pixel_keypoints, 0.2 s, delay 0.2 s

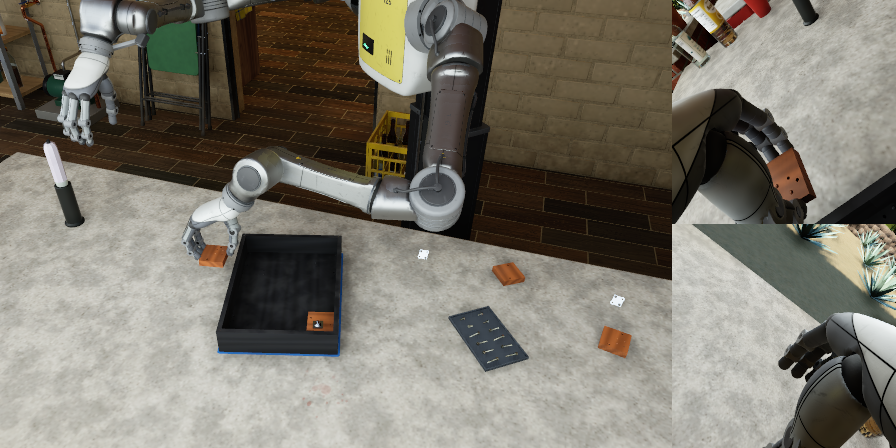R -491 -200 1186, -1 81 59, -32 56 -76, 79, tips 11 4 134, 25 98 136, 6 99 136, -11 99 131. L -256 53 1224, 0 81 58, 100 6 -8, 46, tips 14 -23 134, 25 -84 135, 7 -85 135, -11 -86 131. Base. Camera 863, 0 -81 -59

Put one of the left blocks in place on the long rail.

R251273500281340502249373498t499500500i500500500m500500500r500500500 L385486465401562460383548475t501475494i499516497m500506499r500503500
